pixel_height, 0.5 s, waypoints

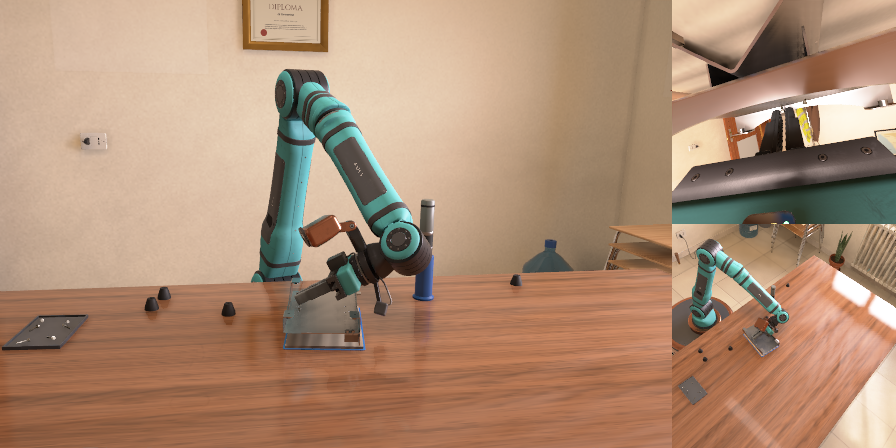R -59 364 1035, -87 47 11, -13 -1 -99, 6. Base. Camera 418, 0 21 98, 100 -2 0

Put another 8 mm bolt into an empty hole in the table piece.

R302296052500500500494 B500500500
